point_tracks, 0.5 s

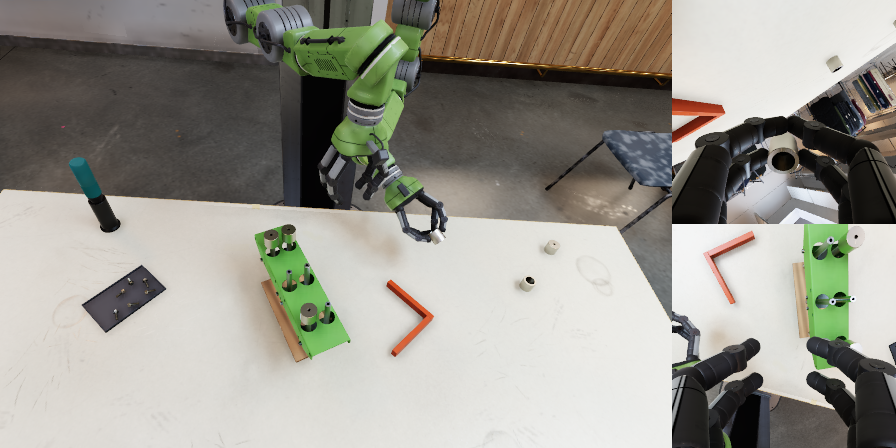R 26 -64 772, -14 75 65, -92 15 -37, 41, tips 18 -29 147, 18 28 147, -18 29 147, -18 -29 147. L 227 20 960, 59 80 -9, 80 -60 -3, 0, tips 18 8 142, 18 -4 140, -18 -20 146, -18 20 146. Base. Camera 1591, 7 -66 -75
0: (359.9, 132.5, 0.694)
1: (363.2, 187.0, 0.783)
2: (334.0, 191.0, 0.761)
3: (0.018, -0.029, 0.147)
4: (0.018, 0.028, 0.147)
5: (-0.018, 0.029, 0.147)
6: (-0.018, -0.029, 0.147)
10: (400.5, 191.0, 0.971)
11: (434.9, 228.9, 0.960)
12: (428.1, 234.0, 0.961)
13: (0.018, 0.008, 0.142)
14: (0.018, -0.004, 0.140)
15: (-0.018, -0.020, 0.146)
16: (-0.018, 0.020, 0.146)
base: (0.000, 0.000, 0.000)

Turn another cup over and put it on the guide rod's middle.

0: (358.1, 132.0, 0.719)
1: (364.6, 177.6, 0.820)
2: (337.9, 186.4, 0.798)
3: (0.018, -0.028, 0.146)
4: (0.018, 0.029, 0.147)
10: (355.1, 188.0, 0.988)
11: (390.3, 210.4, 0.912)
12: (384.9, 217.5, 0.915)
13: (0.018, 0.004, 0.140)
14: (0.018, 0.003, 0.137)
15: (-0.018, 0.004, 0.136)
16: (-0.018, -0.004, 0.136)
